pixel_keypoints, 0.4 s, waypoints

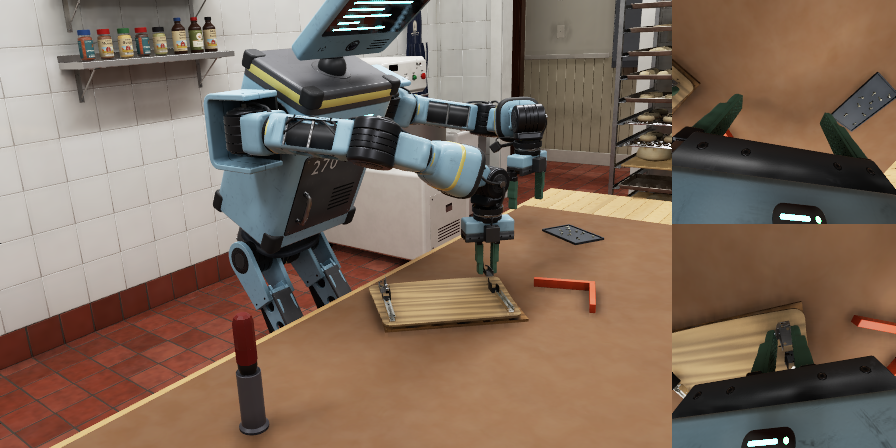R 352 102 1484, 5 95 30, 100 -7 4, 21. L 492 -64 1644, 6 96 28, 74 -23 63, 109. Base. Camera 1352, -6 -96 -29

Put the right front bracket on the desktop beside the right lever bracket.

R649493500644566501653565500 L689393500701454500673470500
